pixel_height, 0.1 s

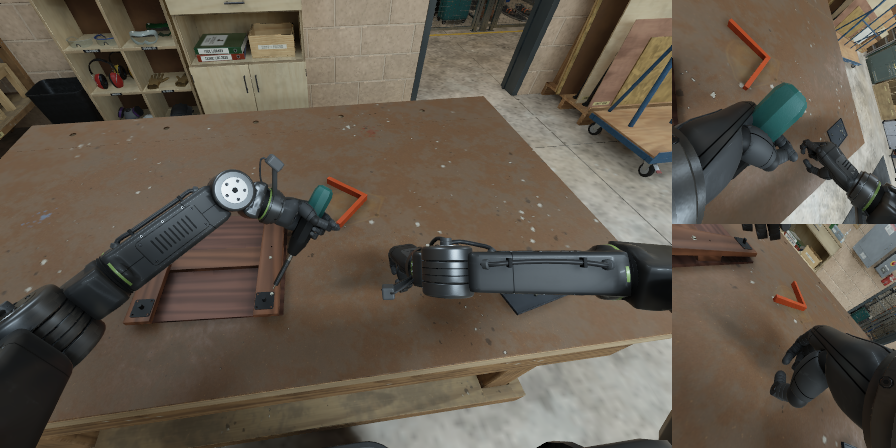R 122 535 316, 0 100 -1, -19 1 98, 4, tips 15 27 91, 15 52 92, 5 36 62, -8 34 55, -18 32 50. L 2 439 369, 87 23 -44, -19 -66 -73, 0, tips 13 -39 97, 19 -20 93, 6 -34 63, -8 -32 62, -19 -31 60. Base. Camera 598, 0 76 65, 100 0 0

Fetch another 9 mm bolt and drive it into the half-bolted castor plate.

R424275063500525500499t500500500i500500500m500500500r500500499l500500500 L310222190518501483500t507486494i504517482m500500496r500498493l501498490 B500500500
